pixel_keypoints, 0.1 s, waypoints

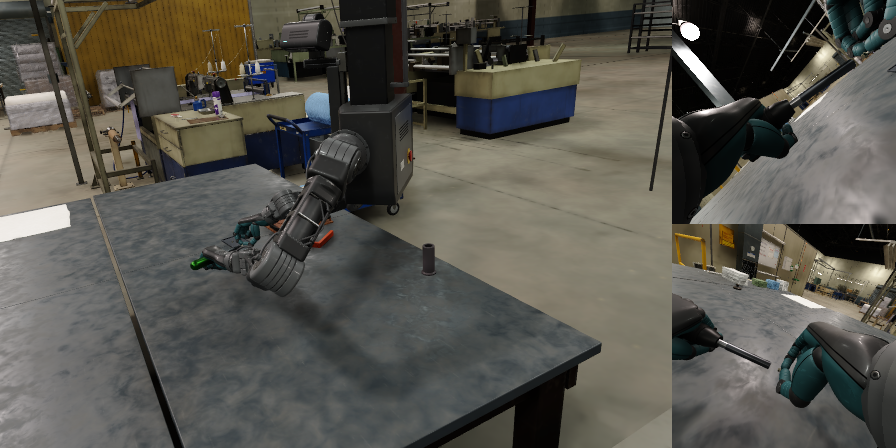R -321 77 1724, -31 94 17, -86 -35 37, 0, tips 17 39 106, 19 51 108, 6 44 65, -10 42 58. L -420 149 1618, -59 61 53, 62 76 -19, 0, tips 35 -64 103, 20 -38 67, 5 -37 67, -9 -34 61. Base. Camera 772, -8 -93 -36

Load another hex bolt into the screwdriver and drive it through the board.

R416483500t501503498i500496498m500500501r500500500 L387534501371570500368563500t499500500i501491490m500491492r499492494 B500500500
